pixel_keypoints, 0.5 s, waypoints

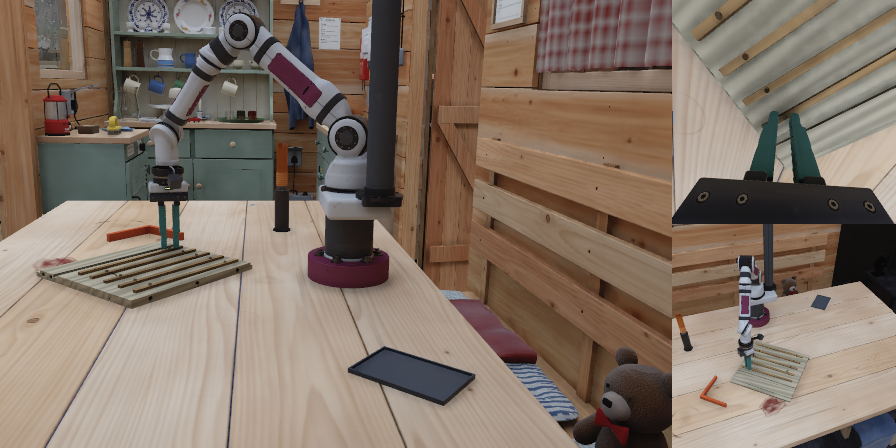R -374 42 1384, -3 98 22, -94 5 -33, 14. Camera 1149, 2 -98 -22

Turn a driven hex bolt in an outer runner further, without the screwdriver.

R333448500341527497329527503
